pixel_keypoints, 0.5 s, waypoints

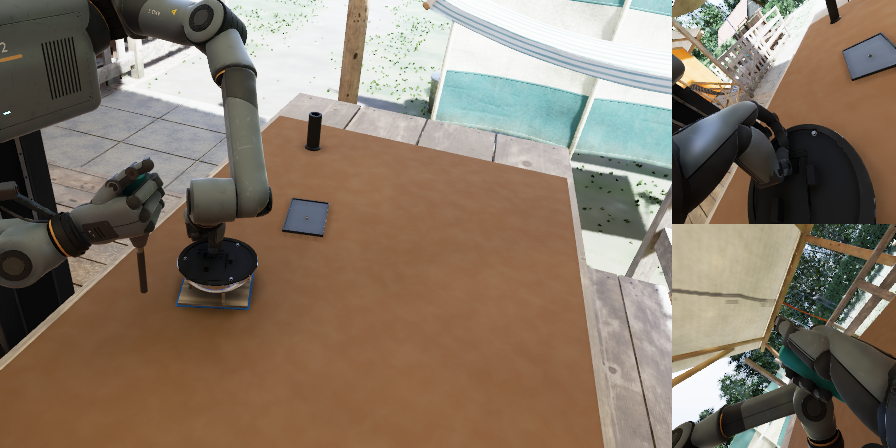R -258 -79 791, 47 -69 54, 86 21 -47, 0, tips 69 94 78, 24 36 85, 6 25 70, -12 22 63. L -247 48 1074, -9 78 62, 40 60 -70, 0, tips 17 -38 108, 24 -53 109, 6 -44 67, -13 -42 59. Base. Camera 1478, 10 -83 -55

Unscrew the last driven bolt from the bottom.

R266503499319416500328419500t497501501i500499494m500501495r500502494 L374463500379539501373532497t501497499i500503498m500500500r500500501
